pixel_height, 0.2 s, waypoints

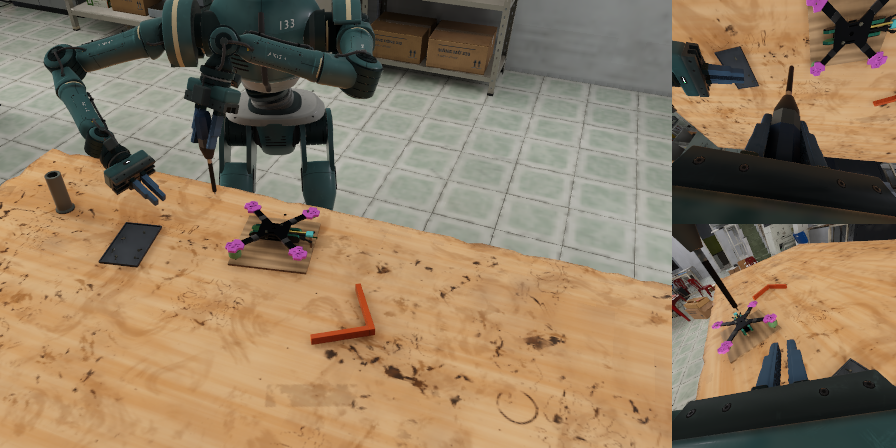R -416 782 1050, 74 36 -57, -63 7 -77, 10. L -281 619 1034, -26 89 -37, 83 0 -56, 34. Base. Camera 905, 0 63 77, 100 0 0

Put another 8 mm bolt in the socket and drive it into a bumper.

R153199112514506511500 L221141277500500500466 B500500500
